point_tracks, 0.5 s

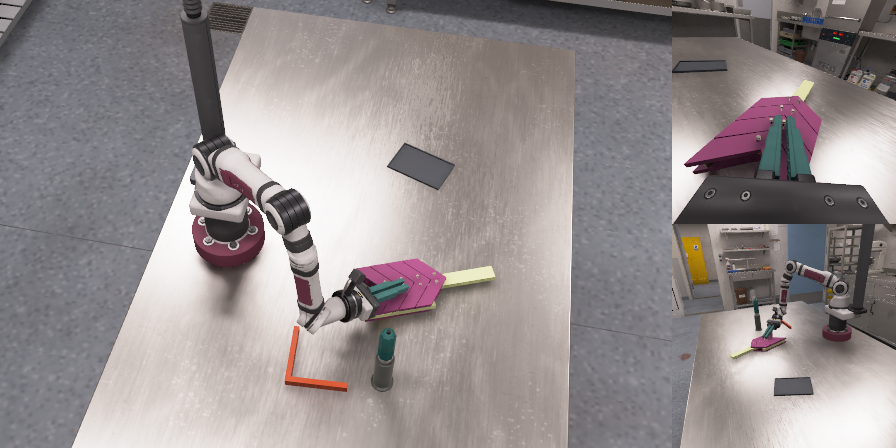R 144 138 1731, 79 -21 58, 56 66 -51, 6. Camera 1514, 1 -60 -80
0: (358.5, 299.4, 1.661)
1: (396.2, 280.8, 1.737)
2: (403.2, 289.0, 1.724)

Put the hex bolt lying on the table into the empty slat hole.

0: (358.4, 299.7, 1.662)
1: (397.0, 282.0, 1.737)
2: (402.4, 288.3, 1.726)
